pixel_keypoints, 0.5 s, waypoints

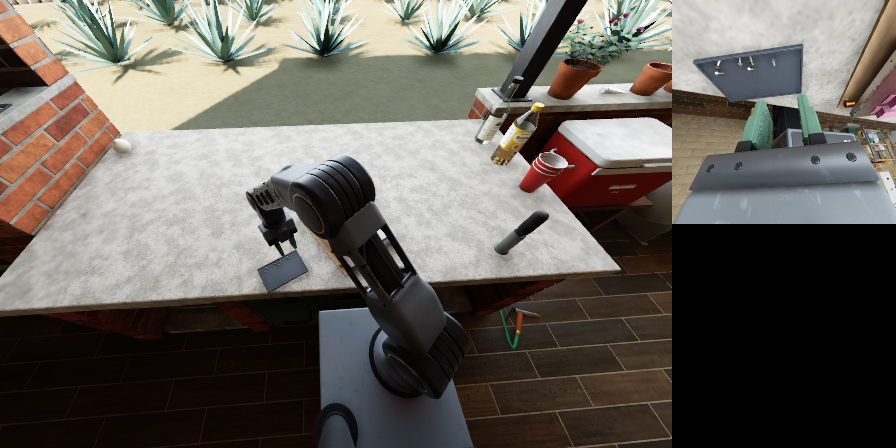R -159 73 720, 19 77 61, 81 -47 34, 34. Base. Head -4 54. Camera 716, 0 -59 -81

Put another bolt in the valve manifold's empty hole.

R438507565442553557457542553 B500500500 E499500
